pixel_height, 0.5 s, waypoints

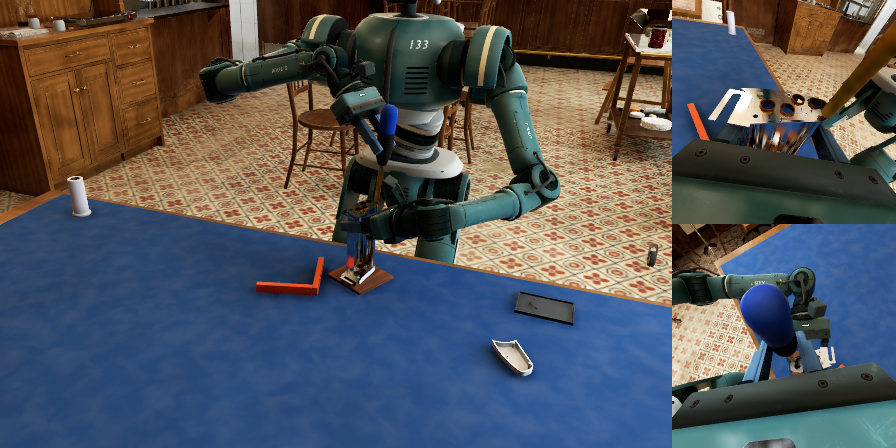R 100 363 1100, 53 72 -45, -65 0 -76, 34. L 59 533 1095, -62 34 71, 75 0 66, 75. Base. Camera 670, 1 44 90, 100 -1 0

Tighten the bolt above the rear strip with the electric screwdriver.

R380144306498500498466 L359220137500500500498 B500500500
